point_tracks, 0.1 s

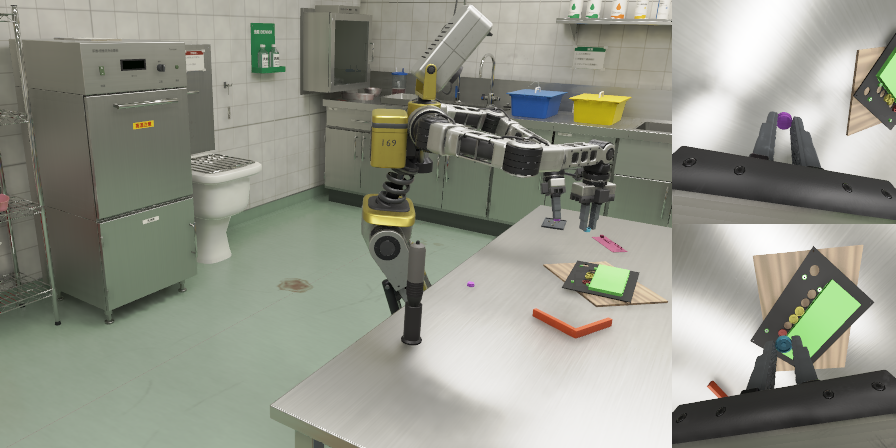R 709 3 1683, -2 95 31, 95 -7 29, 20. L 746 -28 2022, 4 100 -6, -17 -5 -98, 18. Base. Camera 1443, 2 -95 -31
0: (593.4, 182.7, 1.647)
1: (580.9, 224.7, 1.678)
2: (592.7, 223.6, 1.689)
10: (553.5, 179.6, 2.029)
11: (556.9, 214.5, 2.004)
12: (554.7, 215.2, 2.041)
base: (0.000, 0.000, 0.000)

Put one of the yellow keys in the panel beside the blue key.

0: (595.3, 197.0, 1.647)
1: (584.8, 239.2, 1.674)
2: (593.0, 236.9, 1.694)
10: (542.6, 179.3, 2.052)
11: (549.1, 210.0, 1.994)
12: (548.5, 213.6, 2.026)
